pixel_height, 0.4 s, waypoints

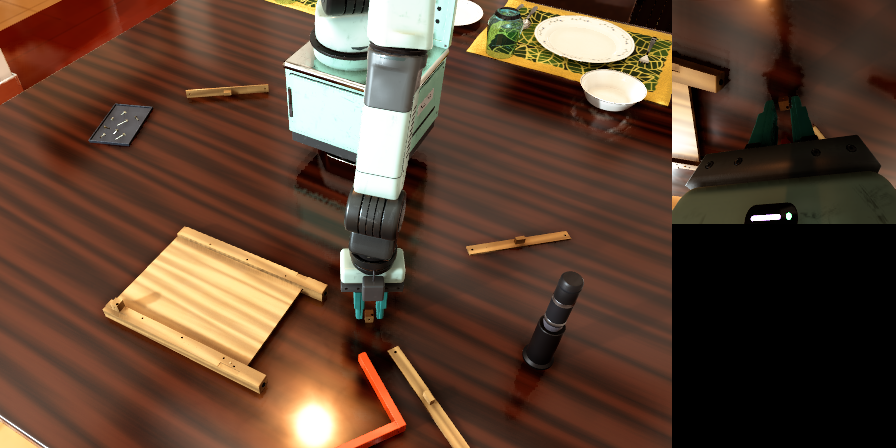R 55 782 578, 0 100 0, 100 0 1, 22. Camera 813, 0 71 70, 100 0 0

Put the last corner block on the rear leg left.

R368312016
